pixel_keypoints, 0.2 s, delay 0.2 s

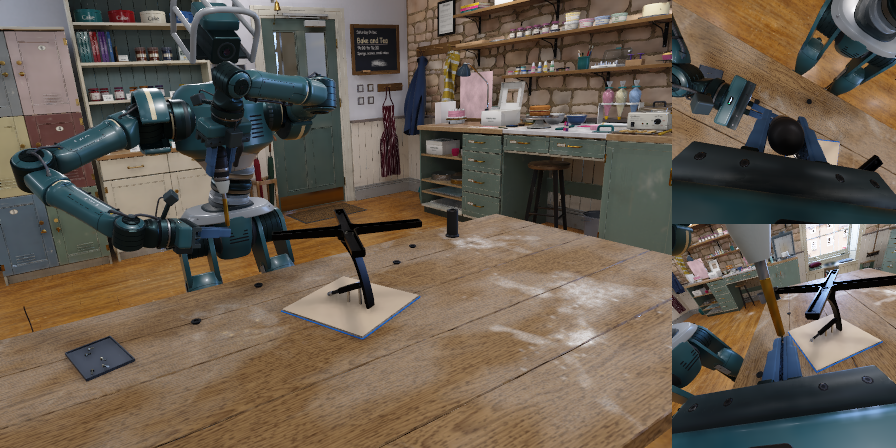R -262 19 1092, 82 0 57, 56 19 -80, 2. L -267 -126 1062, -26 80 54, 68 -24 69, 34. Base. Camera 515, -6 -96 -27

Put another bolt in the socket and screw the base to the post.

R336512501388510498390512503 L386344494388414488380416514 B500500500
